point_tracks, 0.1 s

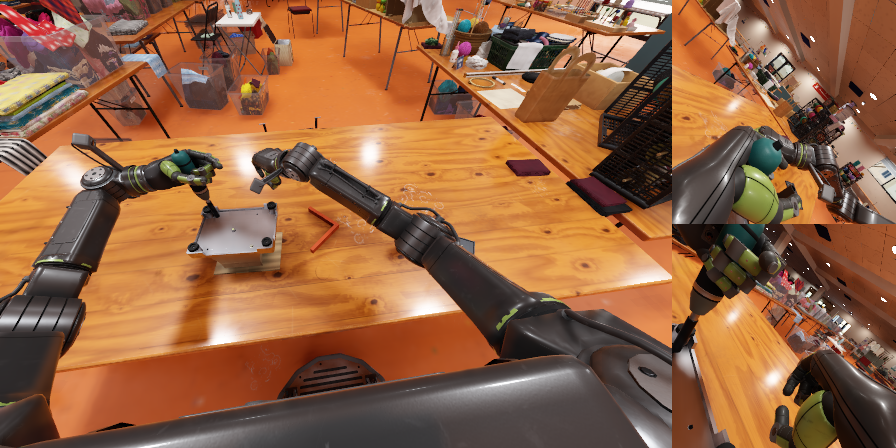R -203 -127 651, -27 37 89, -66 -74 10, 4, tips 17 33 107, 18 61 108, 6 43 74, -10 40 66, -21 39 60. L -277 -113 491, 92 30 -24, -38 74 -56, 20, tips 15 -22 124, 15 -71 125, 6 -44 74, -10 -37 71, -21 -33 68. Base. Head -8 52. Camera 611, 0 -62 -79
0: (264.8, 152.8, 0.544)
1: (267.9, 182.4, 0.650)
2: (262.6, 176.4, 0.653)
3: (0.017, 0.033, 0.107)
4: (0.018, 0.061, 0.108)
5: (0.006, 0.043, 0.074)
6: (-0.010, 0.040, 0.066)
7: (-0.021, 0.039, 0.060)
10: (167.3, 158.6, 0.519)
11: (201.9, 176.9, 0.479)
12: (214.6, 165.8, 0.502)
13: (0.015, -0.022, 0.124)
14: (0.015, -0.071, 0.125)
15: (0.006, -0.044, 0.074)
16: (-0.010, -0.037, 0.071)
17: (-0.021, -0.033, 0.068)
base: (0.000, 0.000, 0.000)
head: (-0.136, 0.904)

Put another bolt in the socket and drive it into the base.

0: (281.1, 147.0, 0.561)
1: (283.3, 178.0, 0.666)
2: (278.3, 172.1, 0.670)
10: (162.7, 152.5, 0.506)
11: (198.0, 170.8, 0.467)
12: (211.0, 159.8, 0.489)
13: (0.015, -0.023, 0.123)
15: (0.006, -0.044, 0.073)
16: (-0.011, -0.042, 0.059)
17: (-0.021, -0.041, 0.051)
